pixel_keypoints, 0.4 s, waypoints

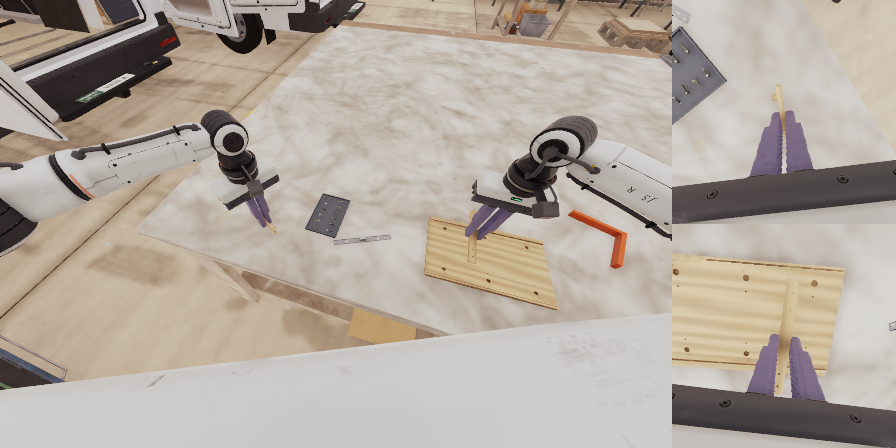R 344 21 554, 0 56 83, -94 -29 20, 15. L -192 -10 600, 0 56 83, -73 56 -39, 6. Base. Camera 558, 0 -57 -82

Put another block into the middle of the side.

R673474486646522491638519484 L414447501425496503431490498 B500500500
